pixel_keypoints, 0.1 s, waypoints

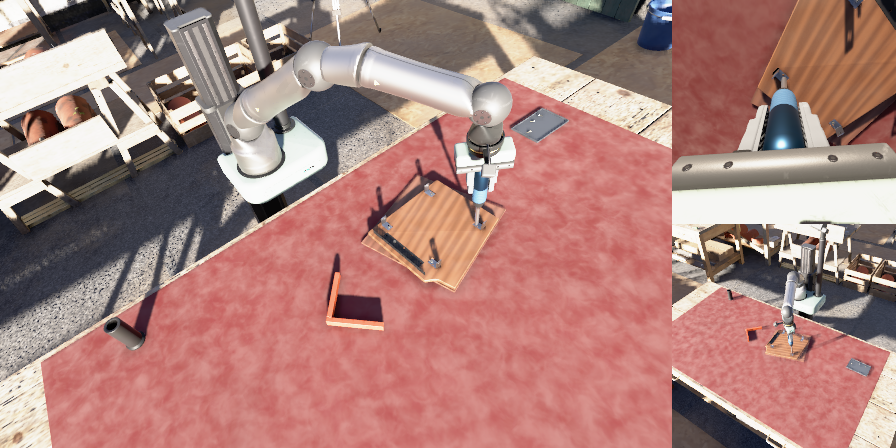R 327 -86 832, 24 57 79, -97 9 24, 32. Base. Camera 808, -15 -62 -77

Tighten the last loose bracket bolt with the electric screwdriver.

R632403491639451499630453492 B500500500
